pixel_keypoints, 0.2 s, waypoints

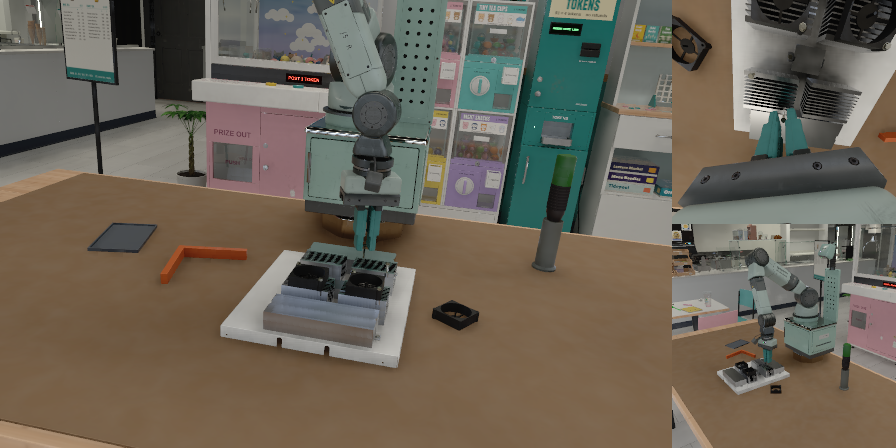R 50 31 949, -7 94 33, -99 -2 -17, 11. Camera 428, 7 -94 -33

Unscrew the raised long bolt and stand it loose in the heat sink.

R534426500536527495519523505
